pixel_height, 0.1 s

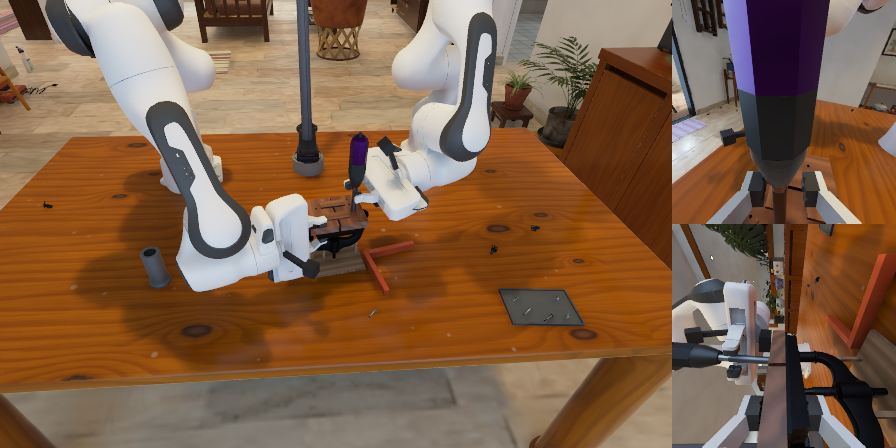R -26 537 640, 88 0 47, 0 100 0, 34. L 45 464 685, -92 7 -39, -39 -11 91, 30. Camera 669, 1 63 78, 100 -1 0

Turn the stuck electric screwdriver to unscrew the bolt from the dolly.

R320229134500500499466 L354190206499524501500
